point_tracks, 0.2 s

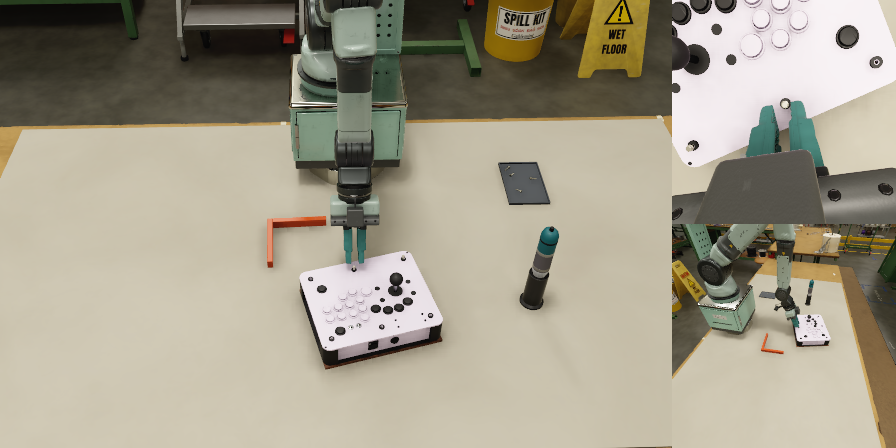R 38 64 1485, 1 94 35, -100 2 -1, 14. Camera 1168, 0 -72 -70
0: (353.5, 198.2, 1.443)
1: (362.2, 254.6, 1.485)
2: (345.3, 254.9, 1.485)

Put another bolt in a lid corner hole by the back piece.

0: (361.5, 190.5, 1.443)
1: (371.3, 245.7, 1.491)
2: (352.0, 246.5, 1.490)
